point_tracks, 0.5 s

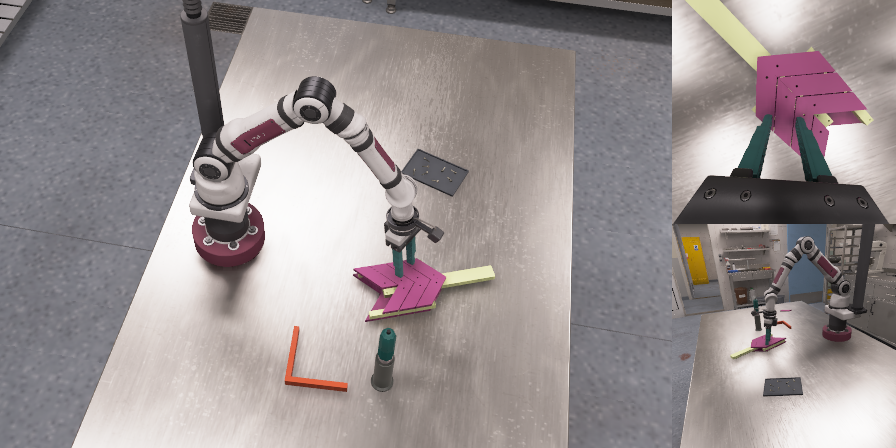R 157 95 1767, 10 67 74, -63 62 -48, 34. Camera 1514, 1 -60 -80
0: (402.3, 229.9, 1.679)
1: (410.8, 257.1, 1.780)
2: (397.0, 272.3, 1.755)

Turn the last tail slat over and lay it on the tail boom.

0: (407.4, 231.8, 1.671)
1: (415.6, 259.0, 1.772)
2: (401.8, 274.3, 1.747)
